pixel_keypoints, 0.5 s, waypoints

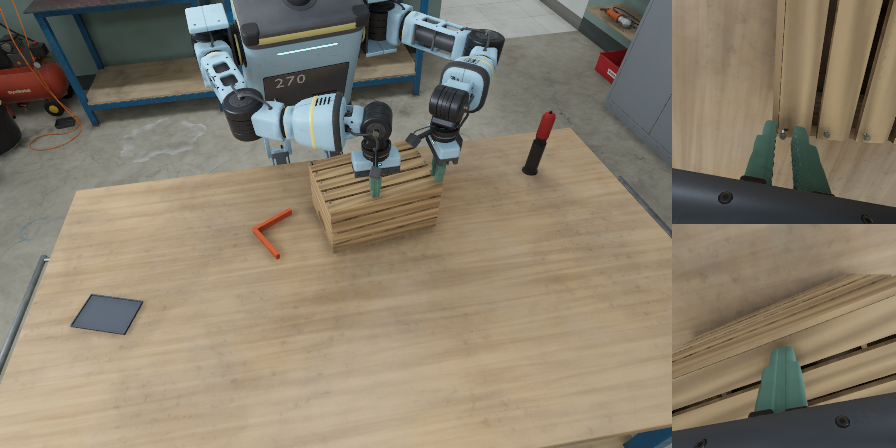R 100 -83 1116, 5 69 73, -99 14 -7, 0. L 262 -128 1125, 4 69 73, -15 -71 69, 16. Base. Camera 931, -4 -68 -73

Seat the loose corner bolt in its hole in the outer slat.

R539398505541452505534454505 L606368500597418500602431500 B500500500
